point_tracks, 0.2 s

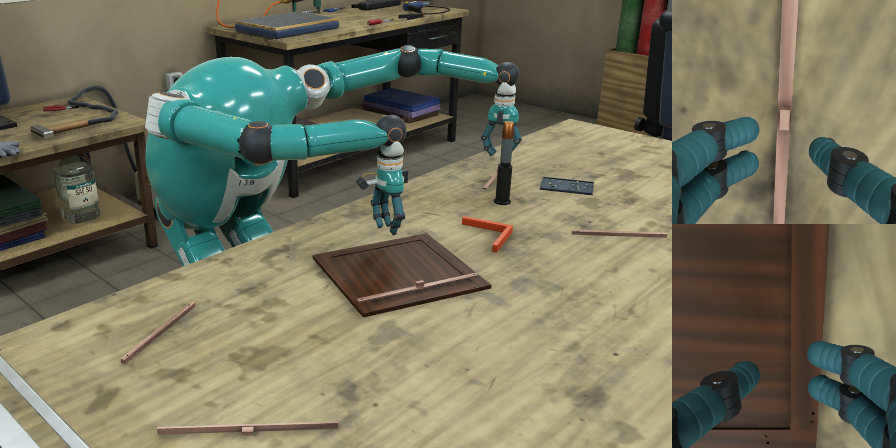R 127 1 1811, 1 91 41, -42 -37 83, 29, tips 0 -23 146, 12 22 146, -12 22 147. L 501 -223 2292, 1 91 41, 89 18 -42, 30, tips 0 24 146, 12 -23 147, -12 -23 147. Base. Camera 813, -1 -91 -41
0: (388.8, 176.6, 1.762)
1: (392.7, 227.0, 1.791)
2: (383.0, 219.7, 1.831)
3: (0.000, -0.023, 0.146)
4: (0.012, 0.022, 0.146)
5: (-0.012, 0.022, 0.147)
10: (502.5, 111.7, 2.243)
11: (507.3, 151.1, 2.282)
12: (491.3, 148.8, 2.303)
13: (0.000, 0.024, 0.146)
14: (0.012, -0.023, 0.147)
15: (-0.012, -0.023, 0.147)
base: (0.000, 0.000, 0.000)

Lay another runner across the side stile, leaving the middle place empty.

0: (388.8, 176.6, 1.762)
1: (392.7, 227.1, 1.790)
2: (383.0, 219.7, 1.831)
3: (0.000, -0.024, 0.146)
5: (-0.012, 0.022, 0.146)
10: (502.5, 112.3, 2.244)
11: (507.2, 151.7, 2.283)
12: (491.2, 149.4, 2.304)
